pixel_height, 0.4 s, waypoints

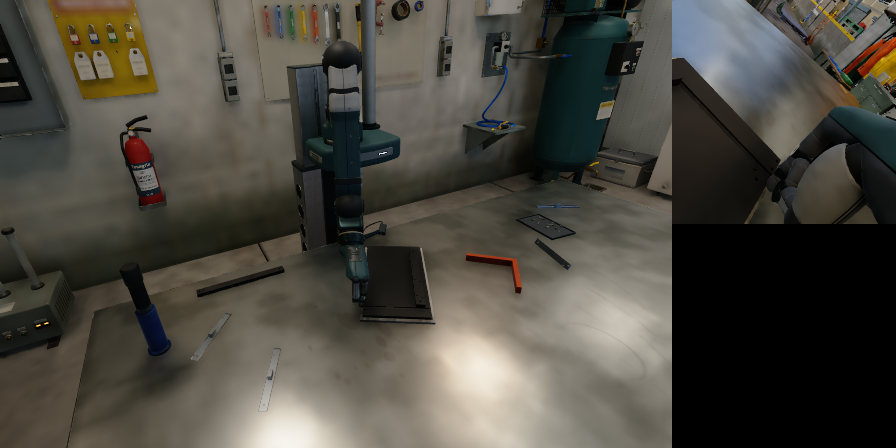R 29 577 686, 0 99 -14, 1 -14 -99, 0, tips 21 44 80, 17 48 125, 6 44 74. Base. Camera 600, -2 47 88, 100 5 0

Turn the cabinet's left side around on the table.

R358300029500501500500t500500500i500499500m500500499
